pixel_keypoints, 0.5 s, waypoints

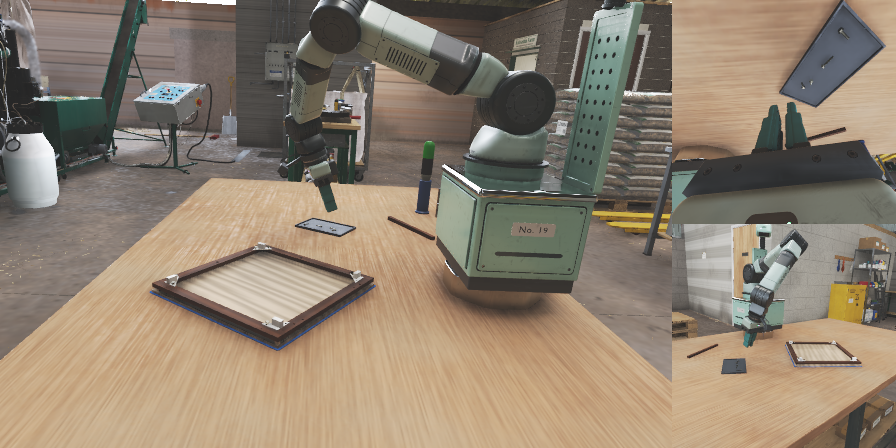R -14 -49 1223, 30 89 34, -18 -29 94, 11. Camera 396, 5 -96 -29

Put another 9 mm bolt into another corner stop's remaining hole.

R460431542495471540493468539
